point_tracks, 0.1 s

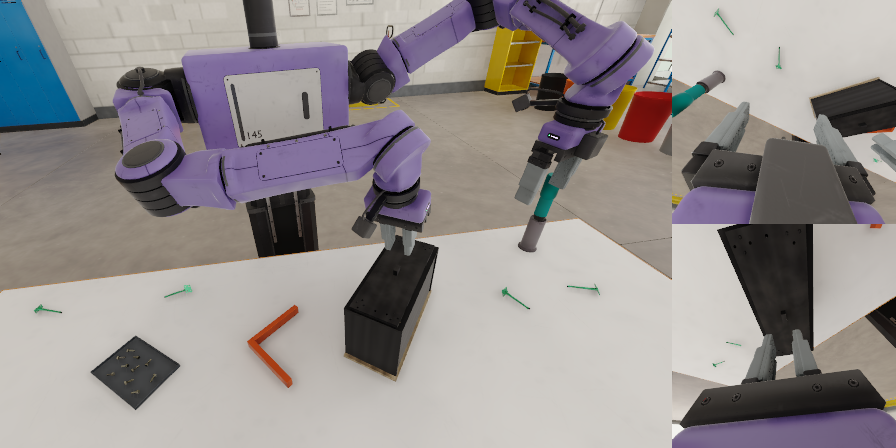R 117 35 560, 19 66 72, -87 -23 44, 26. L 379 -66 558, 0 78 63, -87 31 -39, 94. Base. Camera 1334, -4 -83 -56
0: (395.8, 194.3, 0.473)
1: (410.8, 245.5, 0.549)
2: (386.8, 238.9, 0.570)
10: (574.0, 122.1, 0.483)
11: (522.3, 195.5, 0.535)
12: (559.7, 178.9, 0.580)
base: (0.000, 0.000, 0.000)

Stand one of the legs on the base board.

0: (395.6, 194.5, 0.473)
1: (410.6, 245.6, 0.550)
2: (386.6, 239.1, 0.570)
10: (580.2, 128.9, 0.499)
11: (537.2, 203.0, 0.541)
12: (566.2, 184.2, 0.594)
